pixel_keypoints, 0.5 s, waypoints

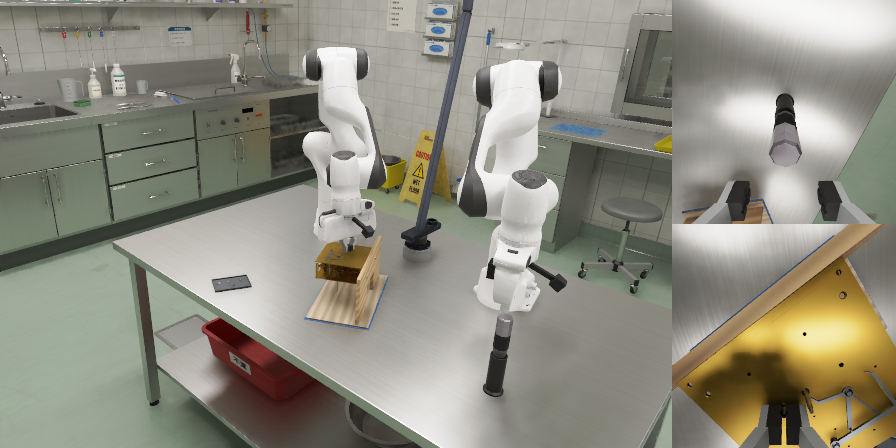R 38 69 1652, 5 96 26, -78 20 -59, 3. L 382 165 1208, -3 92 39, -47 33 -82, 52. Camera 858, 3 -92 -39

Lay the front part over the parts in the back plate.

R509476502513533499510535503 L679537500
